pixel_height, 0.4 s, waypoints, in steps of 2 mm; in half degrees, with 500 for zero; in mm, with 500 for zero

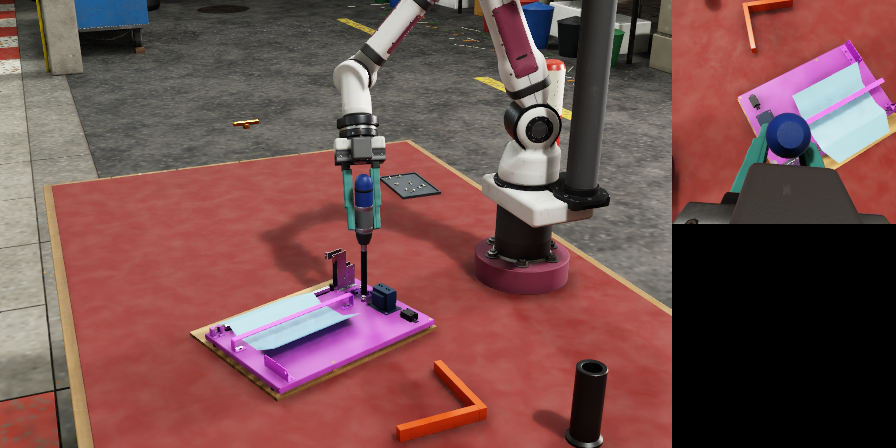R 37 532 1281, 4 89 -46, -100 0 -9, 29. Camera 1456, -1 38 92, 100 2 0

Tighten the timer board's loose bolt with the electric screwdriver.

R362222461500498500471
